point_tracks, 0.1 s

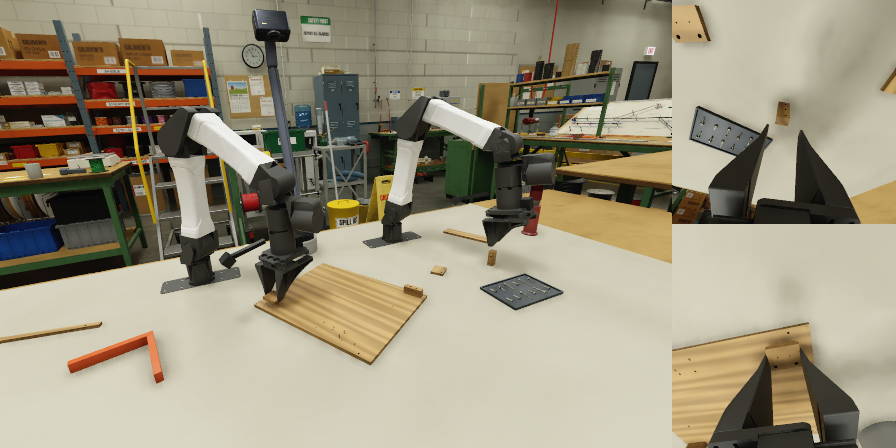R -141 157 691, 5 95 32, -79 -16 59, 38. L 420 43 819, 17 96 21, 73 -27 63, 38. Camera 1161, -5 -94 -33
0: (265.9, 243.7, 0.652)
1: (281.1, 296.9, 0.674)
2: (263.8, 289.1, 0.708)
10: (489.4, 194.8, 0.794)
11: (496.7, 235.7, 0.837)
12: (487.9, 242.3, 0.801)

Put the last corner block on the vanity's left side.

0: (266.1, 243.6, 0.654)
1: (279.6, 296.0, 0.678)
2: (265.2, 289.6, 0.706)
10: (489.5, 194.8, 0.794)
11: (496.8, 235.7, 0.837)
12: (487.9, 242.3, 0.801)
